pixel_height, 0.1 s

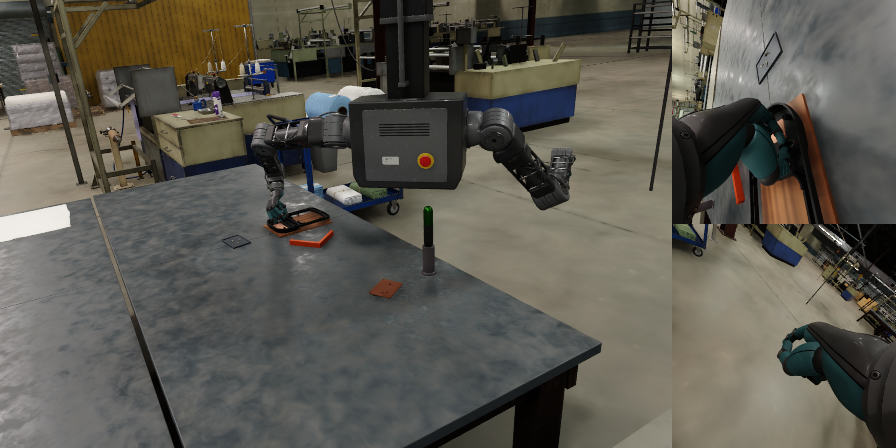R 875 707 2002, 4 100 7, 49 -8 87, 0, tips 33 78 94, 28 110 122, 6 40 64, -10 38 59. L -283 753 2022, 47 87 -14, 54 -15 83, 1, tips 18 -35 106, 19 -56 108, 6 -45 63, -10 -43 56. Base. Camera 772, -3 36 93, 100 8 0

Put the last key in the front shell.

R557192065t500500500i500500500m500500500r500501500 L282221017500500500499t500496498i500504498m500500500r500500500 B500500500
